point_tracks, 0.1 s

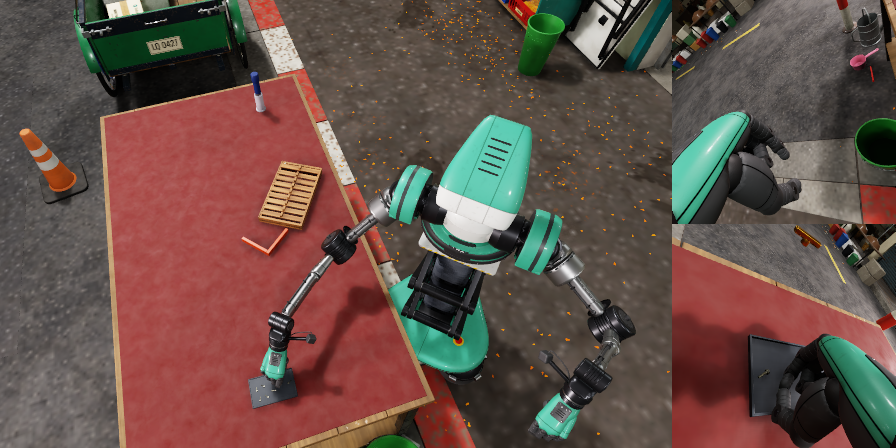R -179 505 1562, 1 59 81, -24 78 -57, 0, tips 17 38 106, 19 51 108, 7 43 71, -10 40 64, -21 39 57. L 520 519 1230, 1 56 83, 67 -62 41, 14, tips 15 -26 124, 15 -67 126, 6 -43 75, -10 -40 66, -21 -39 59. Base. Camera 1579, -2 -56 -83
0: (276.9, 363.3, 1.465)
1: (281.8, 373.2, 1.568)
2: (279.9, 379.1, 1.556)
3: (0.017, 0.038, 0.106)
4: (0.019, 0.051, 0.108)
5: (0.007, 0.043, 0.071)
6: (-0.010, 0.040, 0.064)
7: (-0.021, 0.039, 0.057)
10: (552.3, 412.1, 1.131)
11: (538.5, 417.6, 1.237)
12: (531.9, 428.0, 1.223)
13: (0.015, -0.026, 0.124)
14: (0.015, -0.067, 0.126)
15: (0.006, -0.043, 0.075)
16: (-0.010, -0.040, 0.066)
17: (-0.021, -0.039, 0.059)
base: (0.000, 0.000, 0.000)

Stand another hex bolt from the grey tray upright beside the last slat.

0: (276.0, 361.3, 1.450)
1: (280.9, 371.4, 1.552)
2: (279.0, 377.3, 1.541)
3: (0.017, 0.039, 0.106)
4: (0.020, 0.050, 0.107)
5: (0.007, 0.043, 0.072)
6: (-0.010, 0.040, 0.063)
10: (552.2, 412.0, 1.131)
11: (538.4, 417.6, 1.237)
12: (531.9, 428.0, 1.223)
14: (0.016, -0.067, 0.125)
